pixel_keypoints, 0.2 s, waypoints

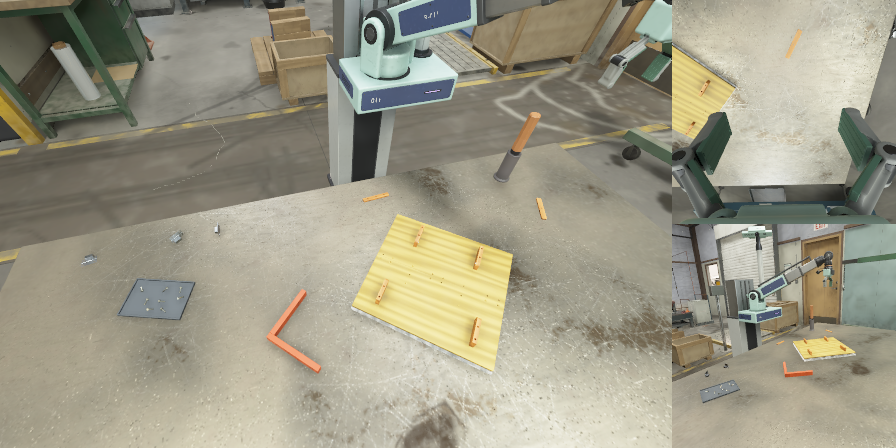R 577 -281 603, 0 63 77, 97 -20 16, 96. Base. Camera 670, -1 -64 -77

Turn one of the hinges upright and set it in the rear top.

R838184500
